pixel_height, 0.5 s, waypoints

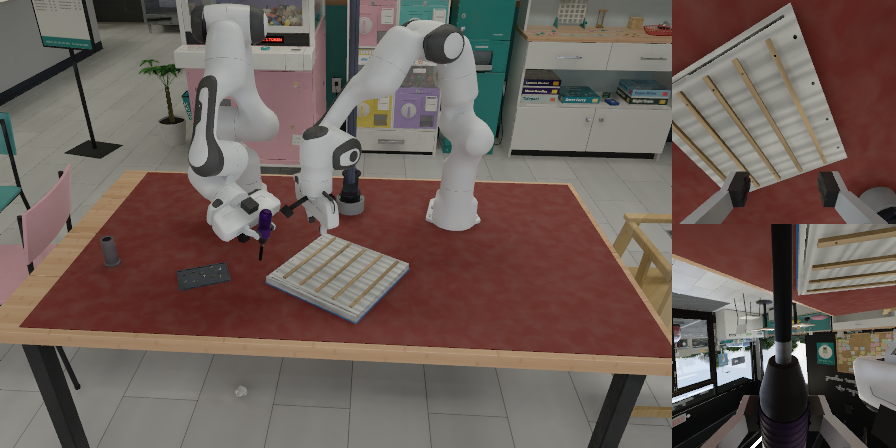R -194 770 1253, 72 36 -59, 66 -7 75, 36. L -55 816 1363, 0 100 0, -49 0 87, 57. Camera 973, 0 51 86, 100 0 0

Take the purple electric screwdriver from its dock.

R305233195481472480464 L315205258500571501505
